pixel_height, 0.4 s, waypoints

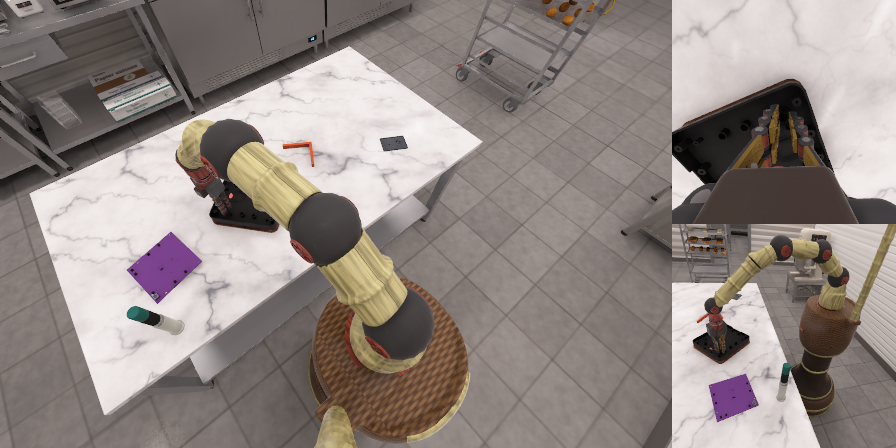R -425 927 583, 0 100 0, -87 0 49, 15. Base. Camera 984, 0 88 48, 100 -1 0

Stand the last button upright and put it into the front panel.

R222207051500500500494 B500500500
